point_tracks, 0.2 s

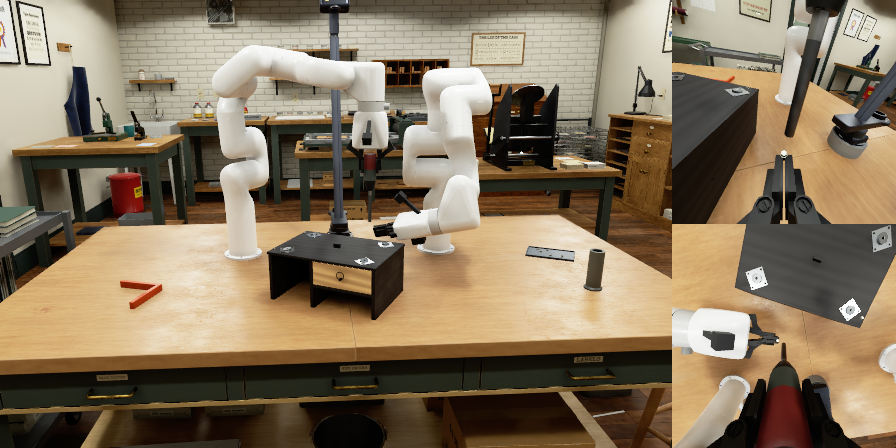R 99 -172 1510, 0 97 26, -99 -4 16, 36. L 138 19 1552, -90 15 41, 31 -43 85, 2. Camera 585, -1 -96 -27
0: (369.7, 121.1, 1.479)
1: (378.8, 163.6, 1.506)
2: (359.6, 163.2, 1.514)
10: (420.5, 223.2, 1.502)
11: (382.3, 227.8, 1.561)
12: (380.6, 231.0, 1.542)

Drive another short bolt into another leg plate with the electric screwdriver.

0: (369.6, 120.8, 1.479)
1: (372.6, 163.1, 1.508)
2: (365.7, 163.0, 1.511)
10: (419.8, 222.8, 1.503)
11: (381.5, 227.6, 1.561)
12: (379.9, 230.5, 1.544)
